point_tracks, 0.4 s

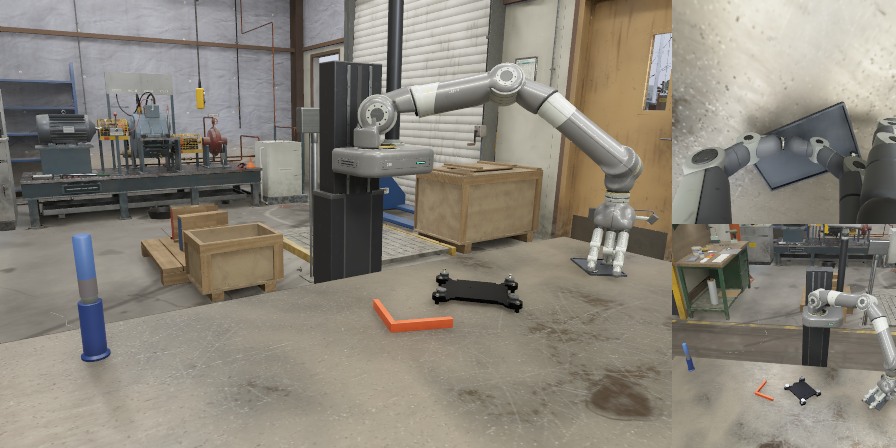R 775 109 1393, 0 97 24, -56 20 -80, 8, tips 0 -17 158, 30 121 160, 0 15 160, -30 125 156. Base. Camera 426, 0 -98 -22
0: (612.9, 220.2, 1.365)
1: (607.9, 260.0, 1.405)
2: (606.7, 262.5, 1.382)
3: (0.000, -0.017, 0.158)
4: (0.030, 0.121, 0.160)
5: (0.000, 0.015, 0.160)
6: (-0.030, 0.125, 0.156)
base: (0.000, 0.000, 0.000)

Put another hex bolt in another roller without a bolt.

0: (612.6, 222.2, 1.366)
1: (607.8, 261.9, 1.405)
2: (606.6, 264.4, 1.383)
4: (0.030, 0.124, 0.157)
5: (0.000, 0.014, 0.160)
